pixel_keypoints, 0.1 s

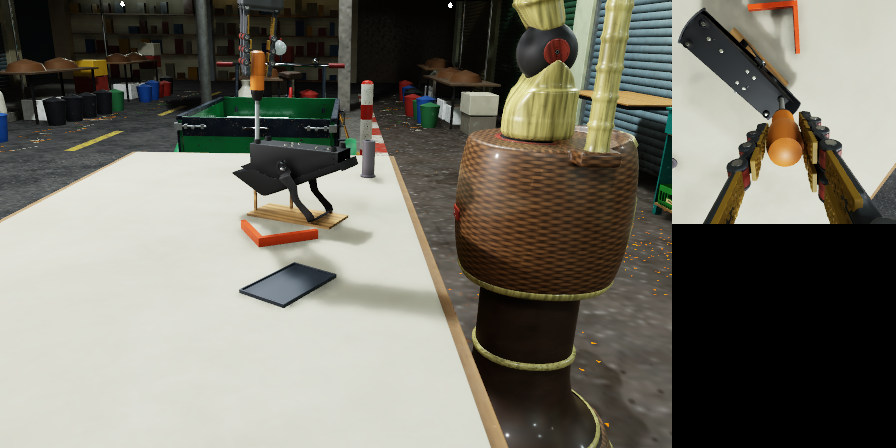R -175 -351 1230, -10 93 35, -92 5 -38, 36. Base. Camera 400, 1 -95 -31

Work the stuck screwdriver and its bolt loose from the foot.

R428199507435283503418283508 B500500500
